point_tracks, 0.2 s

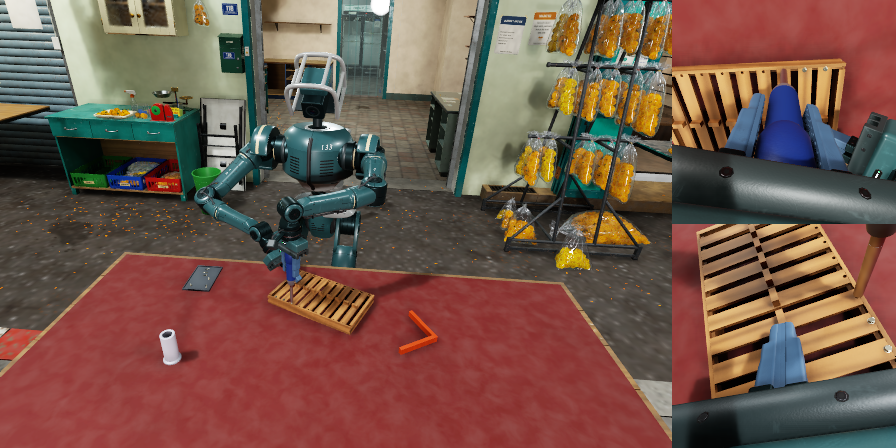R -133 186 1360, 63 76 -14, -59 36 -72, 0. L -140 143 1232, -4 89 46, -72 -35 60, 36. Base. Camera 1625, 3 -88 -47
0: (275.0, 250.0, 1.377)
1: (298.2, 275.7, 1.368)
2: (294.3, 278.3, 1.353)
10: (289.3, 235.3, 1.177)
11: (284.2, 265.3, 1.249)
12: (295.8, 272.7, 1.216)
base: (0.000, 0.000, 0.000)

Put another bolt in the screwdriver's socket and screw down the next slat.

0: (274.9, 250.2, 1.377)
1: (298.2, 275.8, 1.368)
2: (294.3, 278.5, 1.353)
10: (289.4, 237.5, 1.180)
11: (288.0, 269.7, 1.241)
12: (292.2, 272.3, 1.229)
